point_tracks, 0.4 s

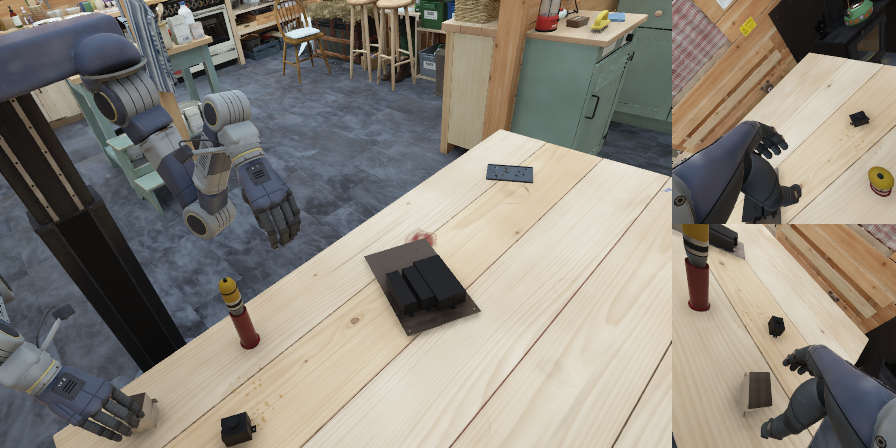R -419 351 763, 11 71 69, 95 14 -29, 87, tips 15 -4 124, 21 98 126, 4 98 126, -13 99 122, -28 99 105. L -128 16 774, 11 77 62, -52 -49 70, 54, tips 15 -12 124, 21 -81 125, 4 -81 126, -13 -82 122, -27 -84 109. Base. Camera 1562, -12 -77 -62
0: (79.3, 380.0, 0.679)
1: (92.2, 400.4, 0.778)
2: (136.7, 416.0, 0.747)
3: (0.015, -0.004, 0.124)
4: (0.021, 0.098, 0.126)
5: (0.004, 0.098, 0.126)
6: (-0.013, 0.099, 0.122)
7: (-0.028, 0.099, 0.105)
10: (253.5, 178.8, 0.699)
11: (261.0, 222.0, 0.800)
12: (276.7, 241.2, 0.748)
13: (0.015, -0.012, 0.124)
14: (0.021, -0.081, 0.125)
15: (0.004, -0.081, 0.126)
16: (-0.013, -0.082, 0.122)
17: (-0.027, -0.084, 0.109)
base: (0.000, 0.000, 0.000)

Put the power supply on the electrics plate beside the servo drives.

0: (86.9, 368.7, 0.697)
1: (92.2, 401.4, 0.780)
2: (145.4, 399.4, 0.771)
3: (0.015, -0.005, 0.125)
4: (0.021, 0.099, 0.126)
5: (0.004, 0.099, 0.126)
10: (253.5, 178.8, 0.699)
11: (260.9, 222.0, 0.800)
12: (276.7, 241.3, 0.748)
14: (0.020, -0.081, 0.125)
